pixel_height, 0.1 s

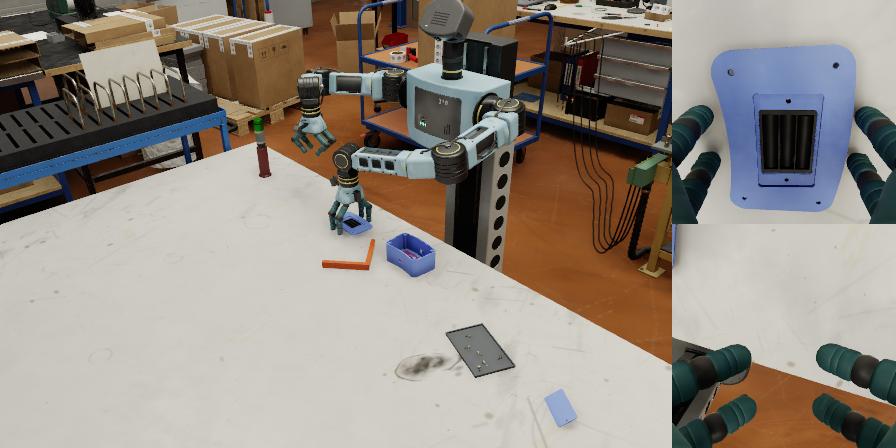R -115 763 1745, 0 100 0, -85 0 53, 35, tips 19 -26 110, 19 26 110, -19 26 110, -19 -25 110. L -8 911 1548, 0 100 0, 81 0 58, 94, tips 19 55 131, 19 -55 131, -19 -55 131, -19 55 131. Base. Camera 929, -3 51 86, 100 6 0

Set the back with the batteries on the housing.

R314153166500500500501t500500500i500500500m500500499r500500500 L351222013500500500501t500500500i500500500m500500500r500500500 B500500500
